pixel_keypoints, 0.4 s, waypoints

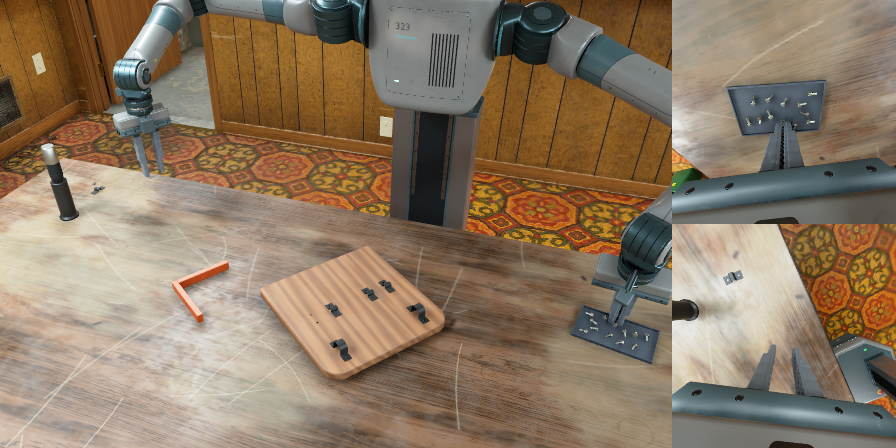R -483 -145 1583, 2 82 57, 82 -34 46, 29. L 560 185 1193, 15 62 77, -89 -25 38, 3. Base. Camera 857, -1 -82 -57

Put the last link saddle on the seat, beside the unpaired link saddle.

R271348517272410523291409509 L791588500774635499782639501 B500500500
